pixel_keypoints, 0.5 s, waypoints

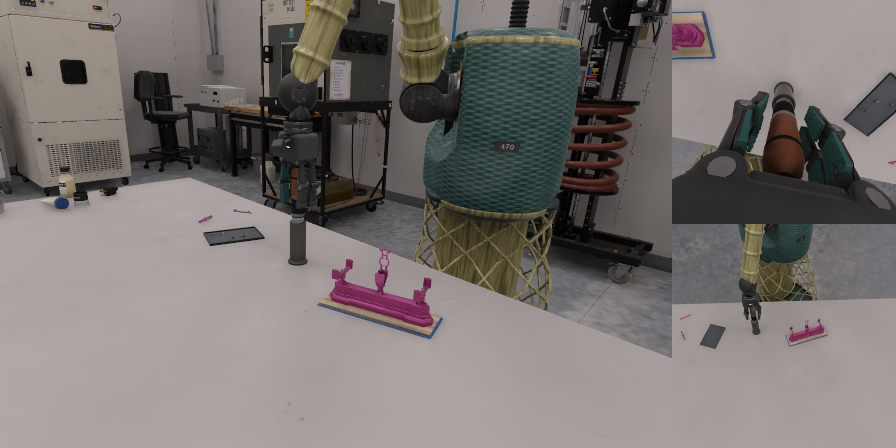R -88 -63 1015, -3 95 32, -69 -25 68, 50. Camera 429, 3 -95 -32

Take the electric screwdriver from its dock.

R461381500465460516458456484
